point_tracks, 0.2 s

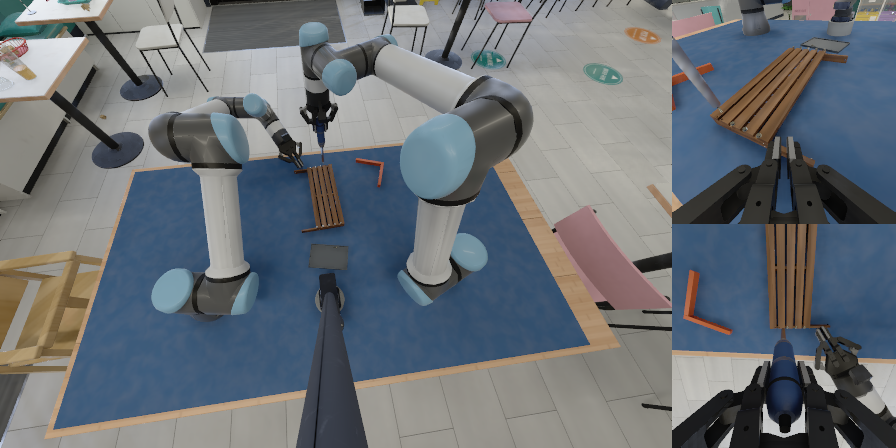R -59 -364 829, 0 43 90, -98 16 -8, 30. L -170 -277 1013, 56 81 16, -79 58 -19, 6. Camera 843, 0 -43 -90
0: (316.8, 93.7, 0.721)
1: (325.8, 123.8, 0.831)
2: (312.4, 125.4, 0.827)
10: (281.5, 138.5, 0.993)
11: (295.0, 163.3, 1.010)
12: (299.7, 160.2, 1.015)

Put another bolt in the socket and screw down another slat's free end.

0: (322.6, 94.3, 0.727)
1: (327.0, 124.6, 0.836)
2: (321.6, 125.3, 0.835)
10: (282.5, 139.0, 0.993)
11: (295.7, 164.1, 1.014)
12: (300.8, 160.8, 1.019)
